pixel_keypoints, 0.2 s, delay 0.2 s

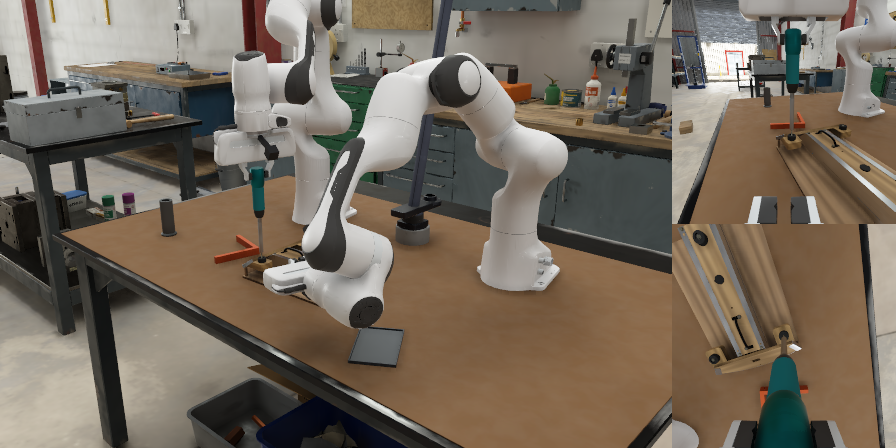R -192 -122 1608, 3 95 30, -86 18 -48, 34. L -81 83 1428, -48 -28 83, 88 -17 45, 9. Camera 686, -1 -95 -33

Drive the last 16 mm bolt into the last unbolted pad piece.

R417352500425424495418426505 L488585500469554501455558499
